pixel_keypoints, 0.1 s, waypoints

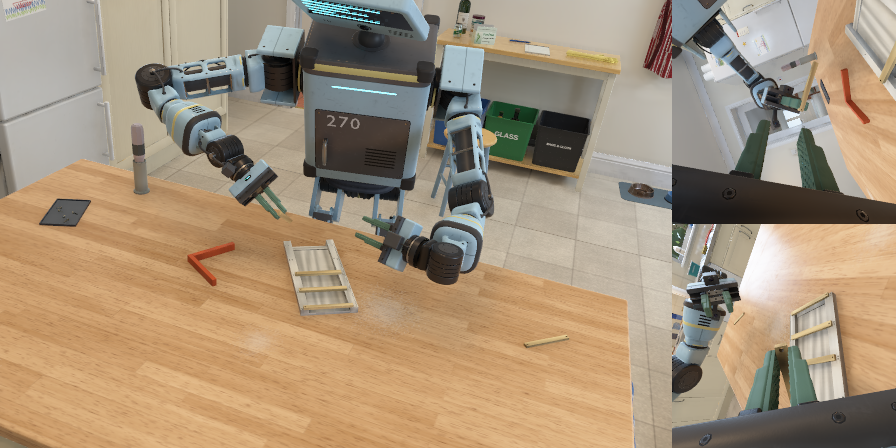R -138 -30 1530, 66 72 -22, -74 67 1, 11. L 66 10 1445, -79 -35 51, -41 91 0, 30. Base. Camera 1665, 8 -87 -48

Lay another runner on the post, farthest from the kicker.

R433441477472475461467485462 L570534499522520500531490499
